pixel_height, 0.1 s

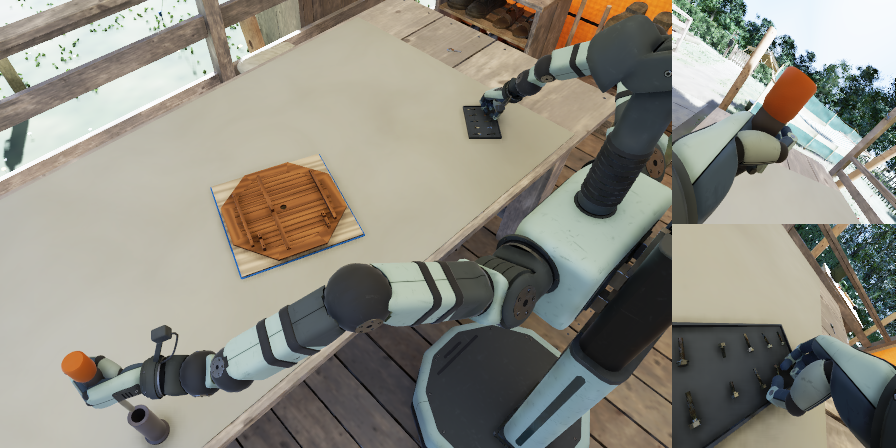R 438 991 1189, 0 100 0, -47 0 88, 4, tips 14 27 91, 15 51 92, 5 36 62, -8 34 55. L -433 717 298, -84 0 55, 55 2 84, 0, tips 30 -55 85, 17 -30 58, 5 -30 59, -8 -27 54. Base. Camera 994, -3 79 62, 100 4 0

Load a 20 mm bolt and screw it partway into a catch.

R488115001t500500500i499500500m500500500 L075361278500500500501t499495497i501493487m500492486r499490489 B500500500
